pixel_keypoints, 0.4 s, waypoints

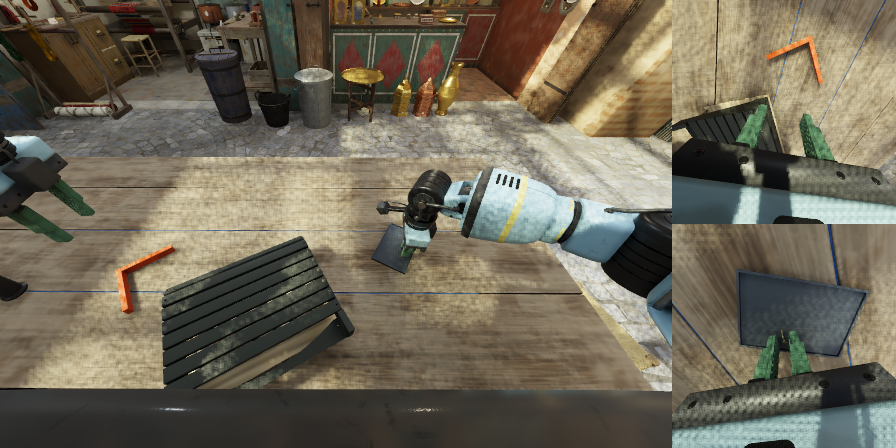R 191 69 613, 0 64 77, 14 -76 63, 15. L -437 -4 370, 0 64 77, -6 -77 64, 46. Base. Head 0 50. Camera 538, 0 -64 -77

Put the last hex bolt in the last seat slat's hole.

R579499515567548513567532513 L151402500 E500500
